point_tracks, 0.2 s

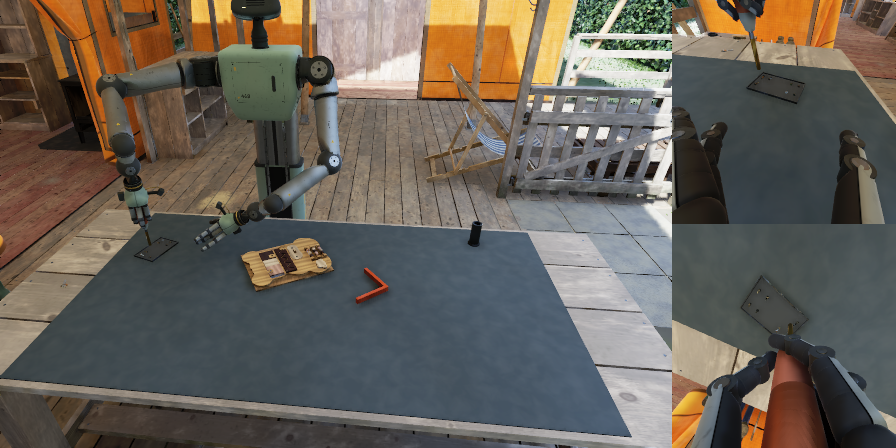R -724 -17 1610, -7 78 63, 36 61 -71, 26, tips 0 -15 144, 23 -7 144, 0 29 148, -23 -2 145. L -512 29 1702, -90 32 29, 9 -51 85, 126, tips 0 76 145, 23 -102 130, 0 -74 147, -23 -102 129. Base. Camera 987, 0 -86 -52
0: (134.7, 192.3, 1.535)
1: (141.6, 215.0, 1.626)
2: (142.0, 222.3, 1.593)
3: (0.000, -0.015, 0.144)
4: (0.023, -0.007, 0.144)
5: (0.000, 0.029, 0.148)
6: (-0.023, -0.002, 0.145)
10: (230.9, 220.5, 1.667)
11: (211.8, 221.0, 1.764)
12: (199.1, 240.4, 1.639)
13: (0.000, 0.076, 0.145)
14: (0.023, -0.102, 0.130)
15: (0.000, -0.074, 0.147)
16: (-0.023, -0.102, 0.129)
base: (0.000, 0.000, 0.000)

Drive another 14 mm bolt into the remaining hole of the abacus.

0: (132.2, 193.5, 1.539)
1: (140.7, 218.5, 1.621)
2: (138.3, 223.3, 1.596)
3: (0.000, 0.010, 0.131)
4: (0.023, -0.010, 0.143)
5: (0.000, -0.003, 0.135)
6: (-0.023, -0.003, 0.145)
10: (230.9, 220.4, 1.667)
11: (211.8, 220.9, 1.764)
12: (199.1, 240.3, 1.639)
14: (0.023, -0.103, 0.128)
